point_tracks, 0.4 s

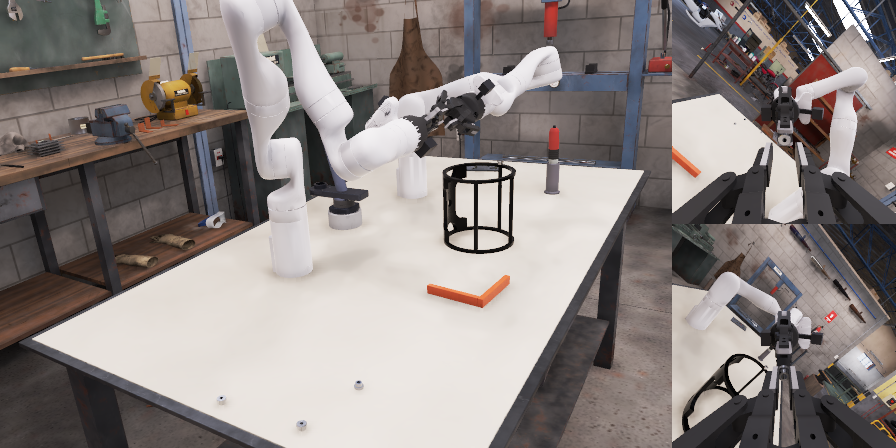R 213 -221 1273, 55 -32 77, 53 -58 -62, 10. L 255 -244 1331, -55 32 -77, -64 -76 14, 25. Camera 588, -8 -94 -34
0: (406.8, 133.7, 1.181)
1: (427.4, 127.3, 1.283)
2: (436.2, 117.9, 1.264)
10: (465.9, 108.3, 1.424)
11: (439.5, 109.9, 1.335)
12: (452.5, 124.3, 1.328)

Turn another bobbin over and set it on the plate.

0: (407.3, 133.6, 1.183)
1: (429.4, 125.9, 1.281)
2: (435.2, 119.5, 1.269)
10: (465.8, 108.3, 1.423)
11: (439.4, 110.0, 1.334)
12: (452.4, 124.4, 1.328)
